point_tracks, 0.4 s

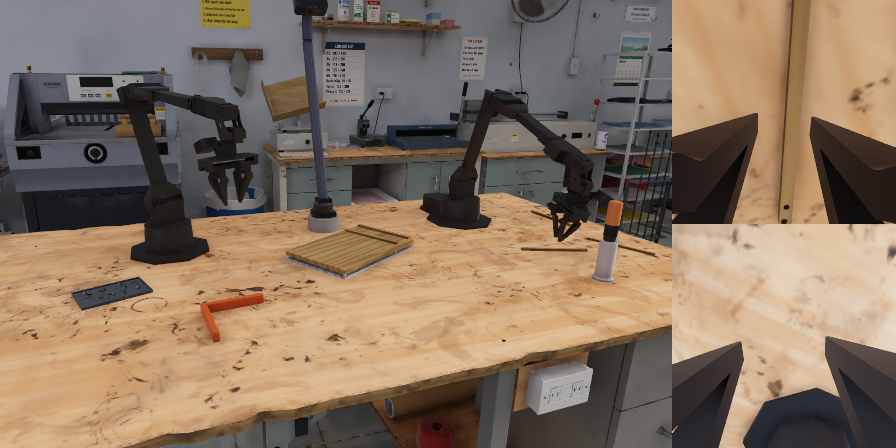R -250 -60 1166, -1 96 29, -65 22 -73, 40. L 625 33 1355, -9 90 43, 3 -43 90, 26. Camera 1230, 1 -96 -29
0: (228.1, 148.0, 1.131)
1: (240.8, 195.8, 1.188)
2: (220.8, 200.4, 1.144)
10: (571.8, 195.2, 1.303)
11: (555.8, 231.2, 1.376)
12: (562.1, 238.6, 1.334)

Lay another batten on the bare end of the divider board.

0: (228.2, 148.1, 1.131)
1: (240.9, 195.9, 1.188)
2: (220.9, 200.4, 1.144)
10: (570.1, 201.9, 1.340)
11: (560.3, 240.2, 1.398)
12: (567.2, 245.6, 1.353)
